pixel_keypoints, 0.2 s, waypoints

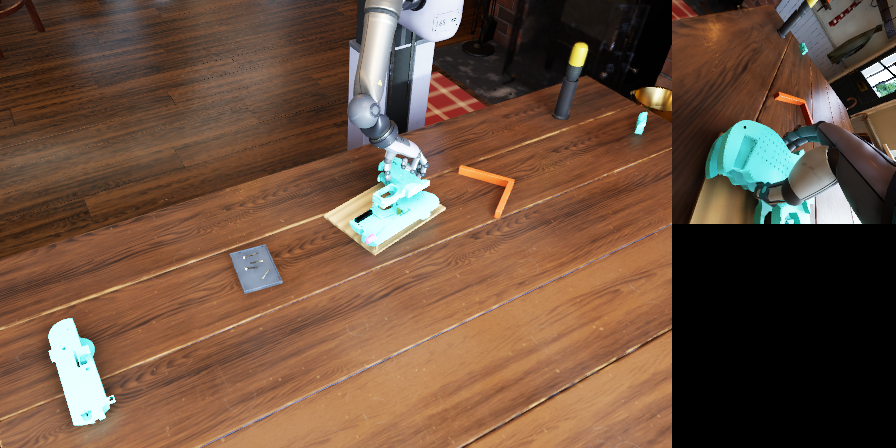R 151 -111 1364, -1 78 62, 99 -9 12, 54, tips 13 7 105, 20 73 105, 6 74 105, -9 36 47. Base. Camera 884, 1 -74 -67

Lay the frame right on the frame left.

R569357501552429501578426500t501519498i499490500m499490499r500500500 B500500500
